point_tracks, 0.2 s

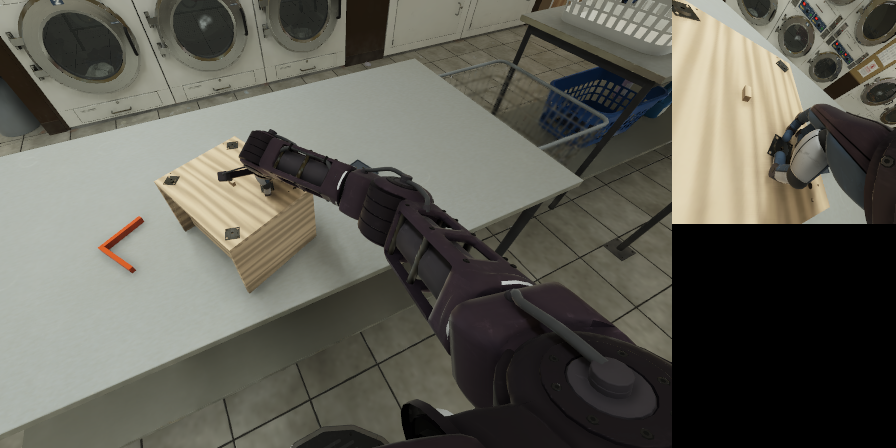R -162 -86 751, 1 62 78, -22 -76 61, 9, tips 15 25 90, 16 54 91, 6 38 53, -8 36 47, -18 35 43. Base. Head -26 51. Camera 731, 0 -62 -78
0: (256.5, 145.3, 0.657)
1: (267.2, 190.8, 0.742)
2: (266.1, 182.4, 0.760)
3: (0.015, 0.025, 0.090)
4: (0.016, 0.054, 0.091)
5: (0.006, 0.038, 0.053)
6: (-0.008, 0.036, 0.047)
7: (-0.018, 0.035, 0.043)
base: (0.000, 0.000, 0.000)
head: (-0.450, 0.897)

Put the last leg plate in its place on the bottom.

0: (255.8, 142.1, 0.651)
1: (266.5, 187.1, 0.739)
2: (265.8, 181.2, 0.751)
3: (0.016, 0.034, 0.087)
4: (0.017, 0.045, 0.086)
7: (-0.018, 0.035, 0.044)
head: (-0.448, 0.897)
